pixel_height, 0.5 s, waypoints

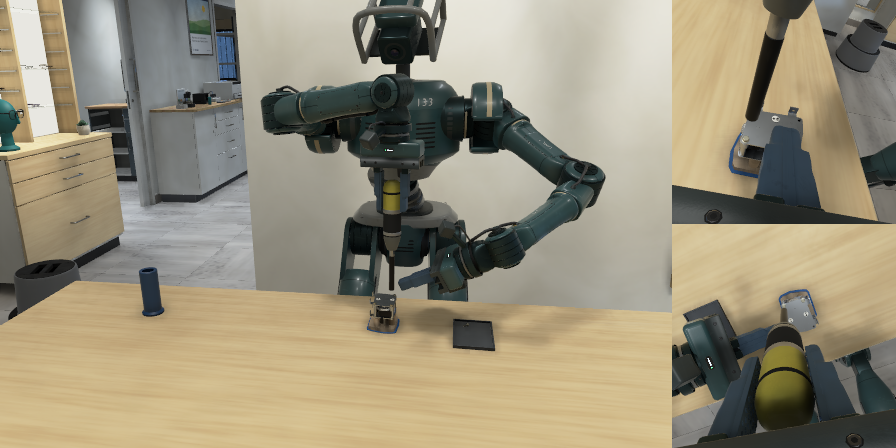R 99 263 1018, 0 100 0, -94 0 35, 35. L 129 434 1039, -84 44 31, 30 -9 95, 0. Base. Camera 530, -1 28 96, 100 3 0

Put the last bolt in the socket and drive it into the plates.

R391203269500501500465 L418283094550460467509
